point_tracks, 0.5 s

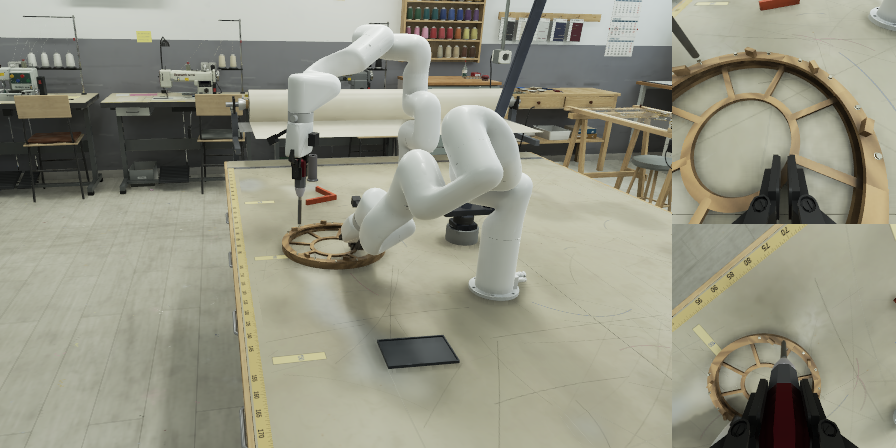R -110 -164 1652, -4 93 37, 38 -33 87, 32. L 56 53 1585, -16 41 90, 98 -5 20, 7. Camera 645, 2 -93 -35
0: (299.4, 129.8, 1.608)
1: (295.1, 171.1, 1.630)
2: (302.5, 167.0, 1.675)
10: (362.8, 224.7, 1.477)
11: (358.6, 241.0, 1.588)
12: (349.7, 241.5, 1.583)

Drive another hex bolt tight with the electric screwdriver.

0: (299.4, 133.9, 1.613)
1: (297.5, 173.7, 1.649)
2: (300.4, 172.1, 1.666)
10: (362.9, 225.8, 1.478)
11: (359.1, 242.2, 1.589)
12: (349.6, 242.9, 1.583)
